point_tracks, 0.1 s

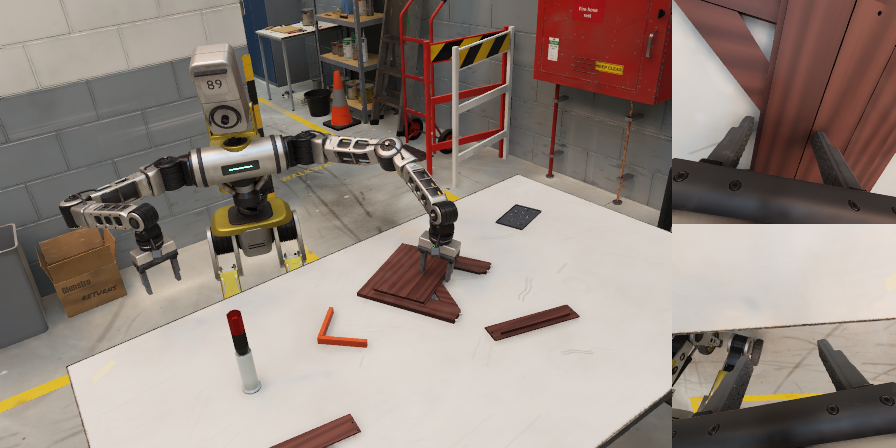R -480 163 1557, 10 87 49, -75 39 -54, 76. L 292 144 1647, -2 83 55, -85 -31 43, 69. Base. Camera 982, -11 -87 -49
0: (151.0, 245.1, 1.498)
1: (177.9, 274.0, 1.582)
2: (146.3, 289.5, 1.531)
10: (439.2, 238.6, 1.581)
11: (420.5, 266.7, 1.667)
12: (448.4, 277.1, 1.628)
base: (0.000, 0.000, 0.000)

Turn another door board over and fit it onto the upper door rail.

0: (151.1, 245.1, 1.498)
1: (178.0, 274.1, 1.582)
2: (146.4, 289.5, 1.531)
10: (439.5, 238.7, 1.580)
11: (420.8, 266.9, 1.666)
12: (448.6, 277.2, 1.628)
